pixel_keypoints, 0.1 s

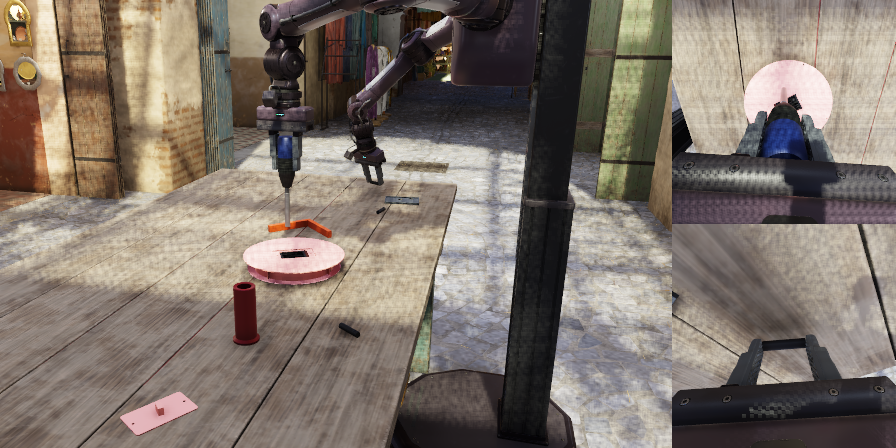R 140 -159 2120, 24 83 51, -70 -22 68, 48. L -105 -126 1242, 0 96 29, -94 -10 33, 37. Base. Camera 1273, 1 -96 -30

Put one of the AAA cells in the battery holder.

R528388483540436480531432480 L449321499446406494454407504 B500500500
